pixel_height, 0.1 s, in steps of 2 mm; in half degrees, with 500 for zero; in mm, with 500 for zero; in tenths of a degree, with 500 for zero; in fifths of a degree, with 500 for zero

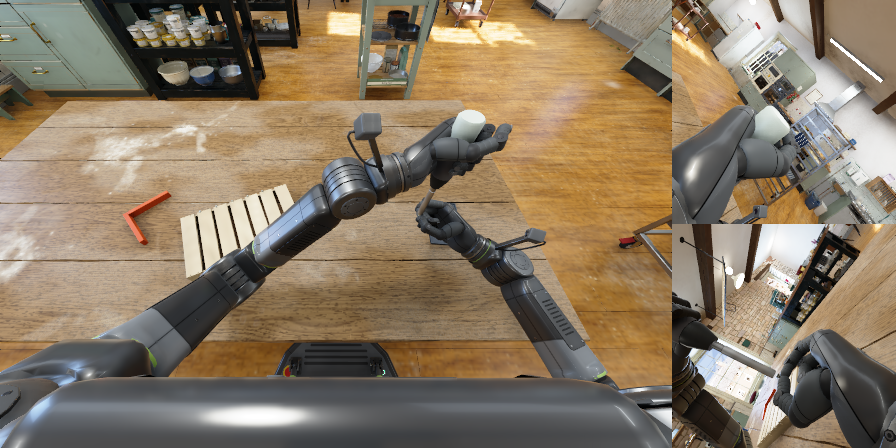R 170 401 271, -97 -21 -6, -6 0 100, 0, tips 18 41 106, 19 53 107, 7 45 62, -10 43 56, -22 42 51. L 232 204 243, 92 -10 -38, -36 14 -92, 0, tips 35 -63 103, 20 -37 69, 5 -35 69, -9 -31 64, -22 -30 62. Base. Head 0 53. Camera 1325, 0 85 53, 100 0 0

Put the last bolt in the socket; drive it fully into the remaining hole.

R414216462500500500501t501505497i501496497m500499501r500499500l500500500 L506153559500500501500t499498499i500491487m499489490r499488489l500489484 B500500500
